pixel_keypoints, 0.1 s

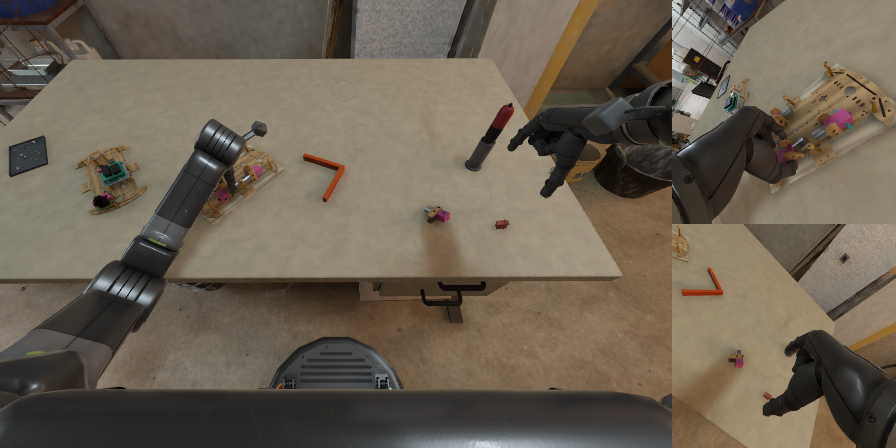R 330 -99 449, 0 52 85, -17 -84 52, 63, tips 15 -6 124, 15 100 125, 6 43 74, -10 40 66, -21 39 59. L -290 -103 691, -4 57 82, 76 55 -35, 23, tips 15 -21 124, 15 -74 125, 6 -43 74, -10 -40 66, -21 -40 58. Base. Head 0 55. Camera 586, 0 -53 -85

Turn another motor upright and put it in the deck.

R748316500706442497678386503t500499500i500500500m500500500r500500500l500500500 L372384496394444498385434494t500500500i500500500m500500500r500500500l500501501 B500500500
